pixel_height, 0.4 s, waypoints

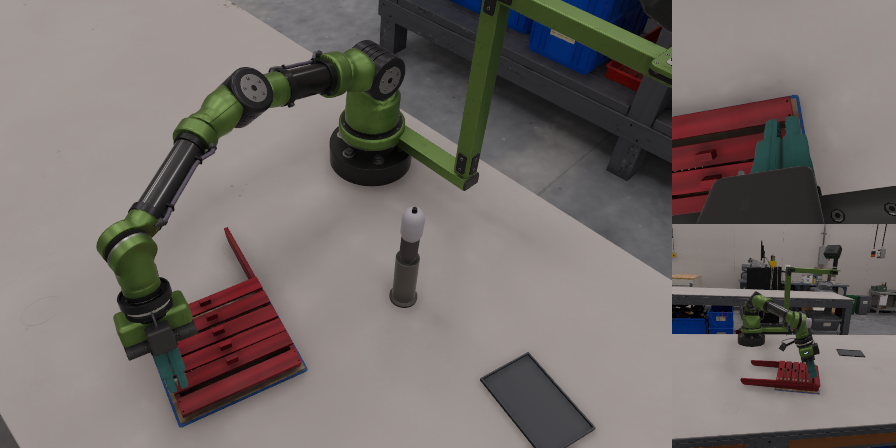R -231 830 480, 16 94 -31, -89 0 -46, 5. Camera 910, 0 73 68, 100 0 0

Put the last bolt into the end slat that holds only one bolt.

R172381075500500500495
